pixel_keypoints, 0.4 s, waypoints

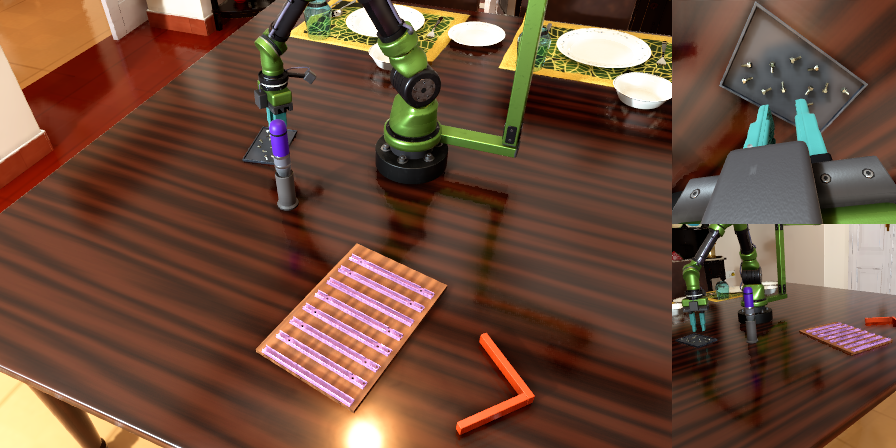R -144 -231 1401, 0 76 65, -48 -57 67, 26. Camera 819, -4 -74 -68

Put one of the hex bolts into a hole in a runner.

R440304510446376510438363509
